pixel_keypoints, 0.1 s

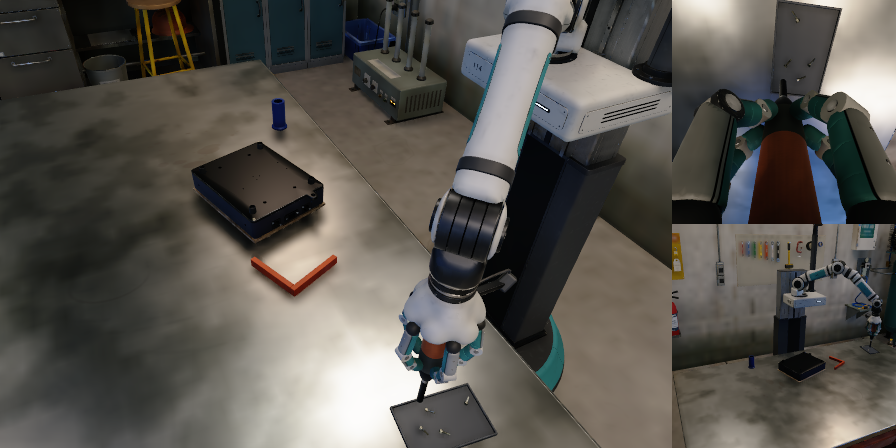R 139 191 715, -3 76 65, -48 56 -67, 30, tips 0 -23 146, 21 -7 146, 14 18 146, -14 19 147, -22 -7 146. Base. Camera 773, 2 -76 -65

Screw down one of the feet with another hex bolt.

R630653475617718470608746484t499523487i469508479m480476480r520473478l532511478 B500500500
